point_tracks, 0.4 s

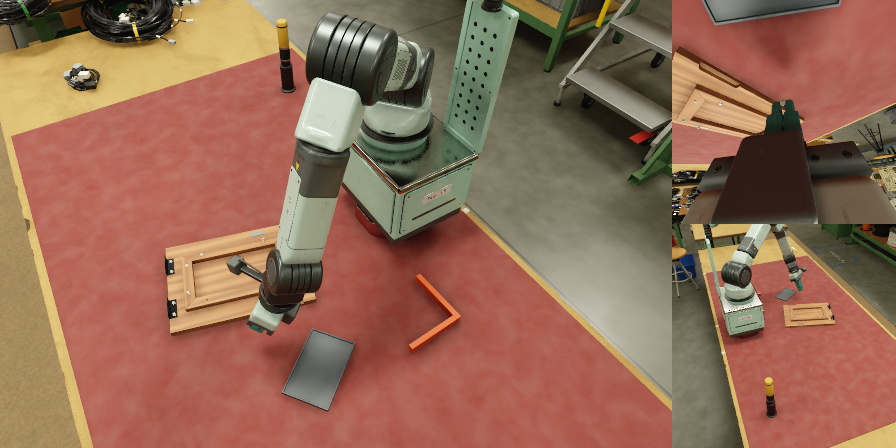R -147 188 946, -36 51 78, -30 72 -62, 6. Camera 1690, -1 -65 -76
0: (275.0, 296.5, 0.852)
1: (260.8, 315.7, 0.954)
2: (255.3, 327.3, 0.938)

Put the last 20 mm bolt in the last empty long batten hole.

0: (215.9, 265.0, 0.894)
1: (228.5, 296.2, 0.991)
2: (224.7, 304.7, 0.978)
